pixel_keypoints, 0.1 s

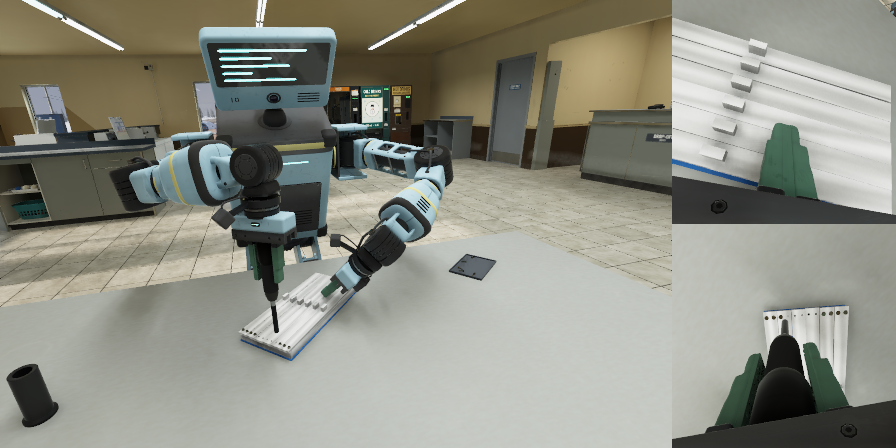R -129 96 628, 4 96 29, -93 -7 36, 34. L -23 170 831, -63 59 51, 42 -30 86, 0. Base. Camera 474, -4 -95 -32

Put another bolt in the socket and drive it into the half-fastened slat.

R424470495434562506425560487 L526546497497582498493587498 B500500500
